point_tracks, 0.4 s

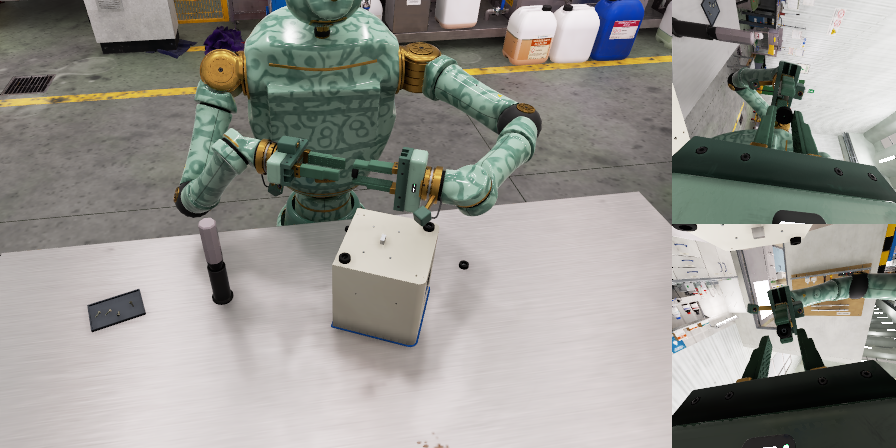R 1 -105 987, 96 18 -19, 26 -55 79, 36. L 45 -97 978, -96 -18 20, 3 -81 -58, 23. Base. Camera 1667, 0 -75 -66
0: (275.9, 157.8, 1.010)
1: (331.4, 174.9, 0.965)
2: (339.1, 161.0, 1.009)
10: (422.2, 181.9, 0.954)
11: (359.4, 161.6, 0.966)
12: (358.2, 181.3, 0.991)
base: (0.000, 0.000, 0.000)

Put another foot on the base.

0: (280.6, 158.3, 1.008)
1: (336.5, 175.5, 0.962)
2: (344.0, 161.5, 1.007)
10: (422.3, 181.9, 0.954)
11: (359.4, 163.2, 0.968)
12: (358.3, 180.0, 0.989)
